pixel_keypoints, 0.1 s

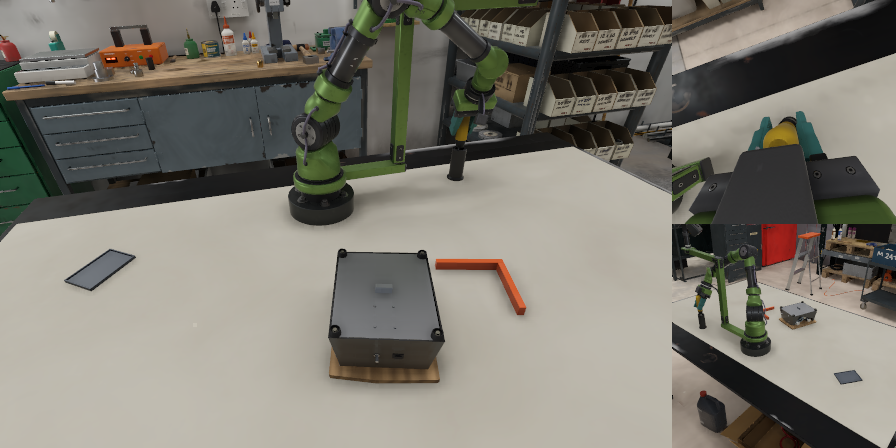R 345 -263 1014, 0 44 90, 100 -8 4, 34. Camera 505, -4 -83 -56

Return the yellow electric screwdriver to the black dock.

R638308500620357501627356499
